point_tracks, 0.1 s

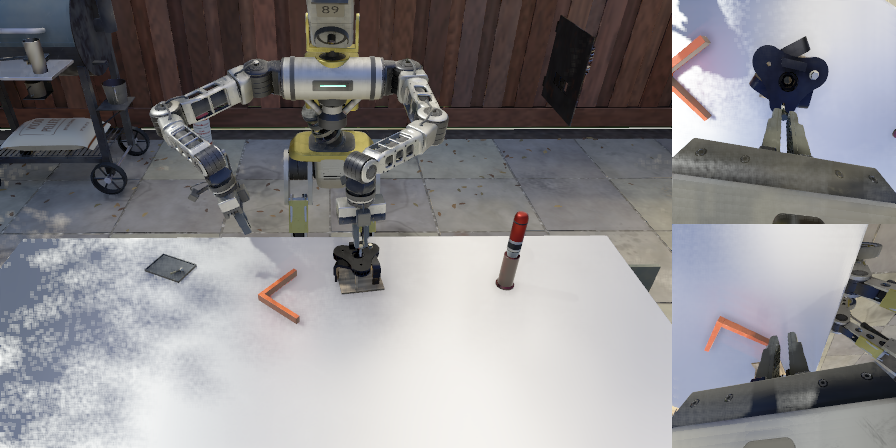R -234 8 1375, 33 77 55, -19 -52 83, 13. L 61 44 1295, 3 82 57, 99 -11 10, 9. Base. Camera 1685, 1 -82 -58
0: (225.1, 189.4, 1.308)
1: (245.7, 229.5, 1.361)
2: (245.1, 222.9, 1.388)
10: (359.6, 199.6, 1.226)
11: (365.5, 240.1, 1.296)
12: (353.8, 241.4, 1.293)
base: (0.000, 0.000, 0.000)

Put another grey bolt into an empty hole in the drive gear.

0: (210.7, 196.9, 1.309)
1: (228.2, 237.8, 1.364)
2: (227.3, 231.0, 1.391)
10: (359.7, 200.5, 1.225)
11: (364.3, 241.2, 1.295)
12: (356.3, 242.2, 1.293)
